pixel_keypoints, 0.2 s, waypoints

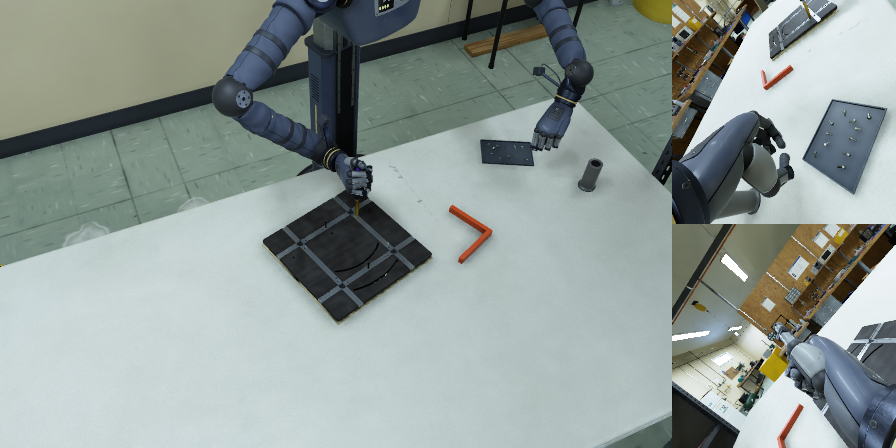R 116 -124 1643, 97 11 -23, -25 63 -74, 0, tips 67 94 80, 22 35 69, 6 30 60, -11 27 57, -28 41 72. L 568 -216 1870, 0 64 76, 61 -61 51, 1, tips 17 -35 106, 18 -59 108, 6 -44 74, -10 -40 66, -21 -39 59. Base. Camera 1369, 0 -64 -77

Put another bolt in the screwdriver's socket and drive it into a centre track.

R498421503546423502544430502t497502500i500500497m500502498r499502497l500500498 L711336500702382500699388500t500500500i500500500m500500500r500500500l500500500
